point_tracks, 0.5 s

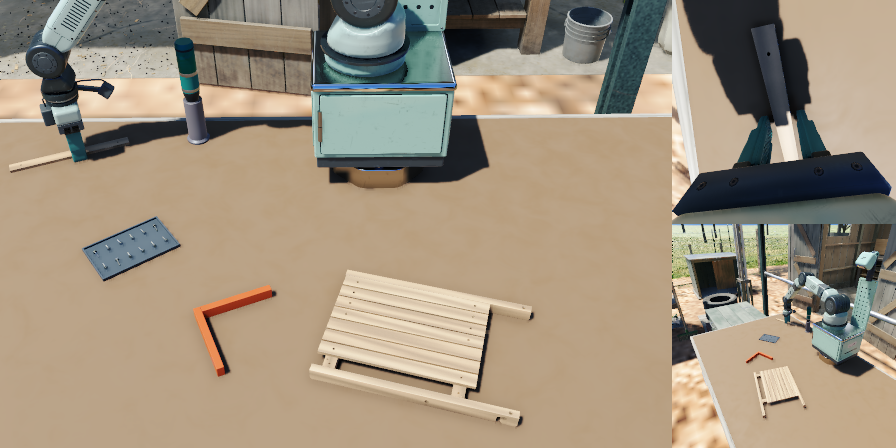R -540 -156 1523, 1 74 67, 40 61 -68, 36. Camera 915, 0 -74 -67
0: (61.9, 99.2, 1.442)
1: (74.6, 141.1, 1.541)
2: (78.8, 155.5, 1.504)

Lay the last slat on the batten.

0: (61.6, 97.6, 1.440)
1: (74.5, 140.7, 1.537)
2: (78.2, 153.2, 1.504)
